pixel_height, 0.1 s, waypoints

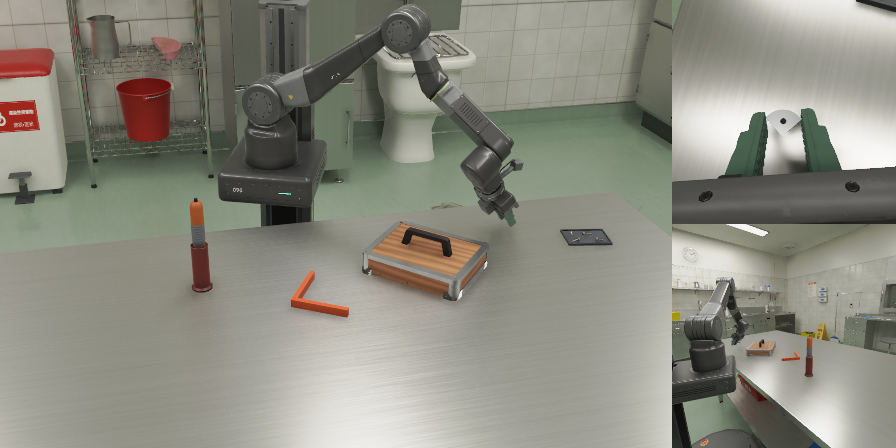R 463 968 1875, 45 81 37, 51 10 -85, 27. Base. Camera 1005, 1 47 88, 100 -1 0

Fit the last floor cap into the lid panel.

R506217036497494496497 B500500500
